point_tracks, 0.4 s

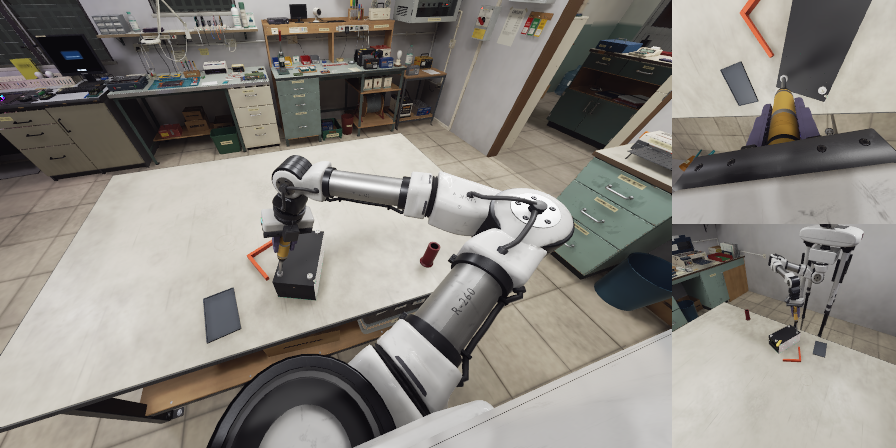R -135 57 592, -25 65 72, 91 -9 40, 30. Base. Head -17 47. Camera 712, 0 -69 -73
0: (287.6, 213.5, 0.506)
1: (273.1, 246.4, 0.582)
2: (292.4, 243.9, 0.602)
base: (0.000, 0.000, 0.000)
head: (-0.298, 0.813)

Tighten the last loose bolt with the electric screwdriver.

0: (306.6, 217.3, 0.510)
1: (288.2, 246.4, 0.587)
2: (295.9, 245.9, 0.598)
head: (-0.296, 0.813)
